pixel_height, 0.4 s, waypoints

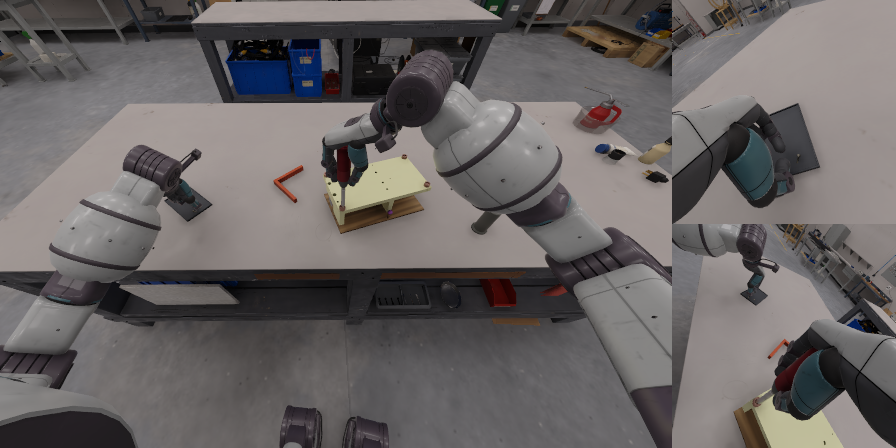R 19 378 421, -1 100 2, -83 -2 56, 22, tips 20 35 153, 33 77 155, 9 78 154. L -479 566 491, 12 99 6, 87 -8 -48, 2, tips 24 -42 133, 27 -75 136, 9 -55 93. Base. Head 8 54. Camera 600, 0 81 59, 100 0 0

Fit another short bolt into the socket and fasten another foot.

R342177219499500501485t506527492i498486495m499491496 L191204034500500500501t500500500i500500500m500500500 B500500500 E499500
